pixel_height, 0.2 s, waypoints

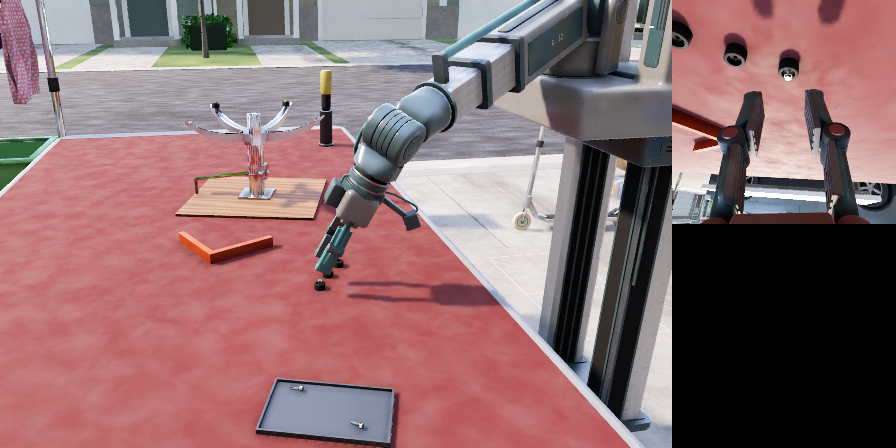R -16 400 881, -44 89 7, 4 10 -99, 32. Base. Camera 456, 0 36 93, 100 0 0

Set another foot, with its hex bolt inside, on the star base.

R324256057472538493500
